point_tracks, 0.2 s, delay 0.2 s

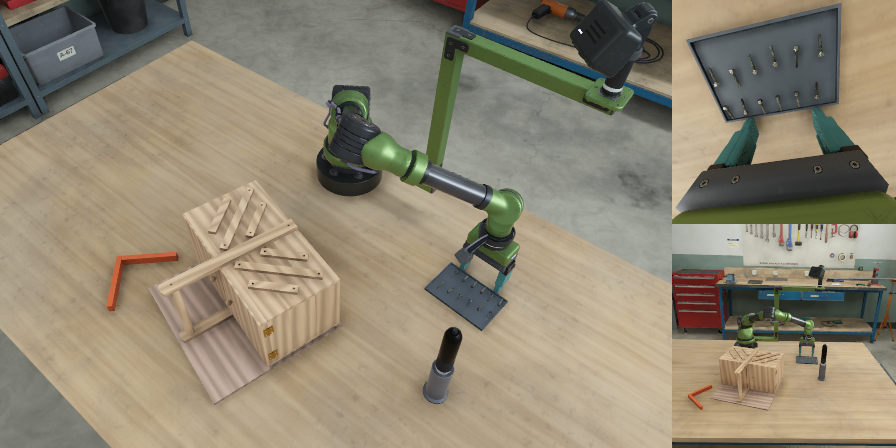R 318 109 1185, 1 65 76, -72 -53 46, 76. Camera 1745, 0 -65 -76
0: (493.2, 238.6, 1.094)
1: (500.3, 286.0, 1.164)
2: (463.1, 260.9, 1.207)

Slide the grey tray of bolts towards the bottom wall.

0: (485.5, 243.4, 1.088)
1: (492.4, 291.8, 1.155)
2: (456.6, 264.9, 1.202)
